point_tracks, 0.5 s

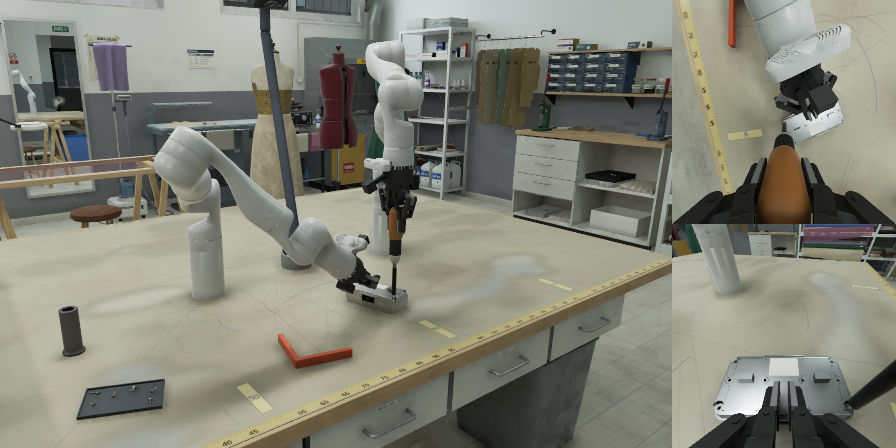R 88 155 1418, 49 38 78, 80 16 -58, 8. L 150 -3 1337, 0 97 26, -46 -23 86, 36. Camera 599, 0 -96 -27
0: (346.7, 267.3, 1.324)
1: (363.8, 280.4, 1.426)
2: (372.6, 282.8, 1.410)
10: (396.8, 174.1, 1.307)
11: (389.1, 219.2, 1.361)
12: (401.7, 224.3, 1.313)

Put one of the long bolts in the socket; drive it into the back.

0: (346.6, 267.3, 1.324)
1: (363.5, 280.4, 1.427)
2: (372.6, 282.8, 1.410)
10: (396.7, 176.5, 1.308)
11: (390.8, 222.1, 1.356)
12: (399.7, 225.8, 1.322)
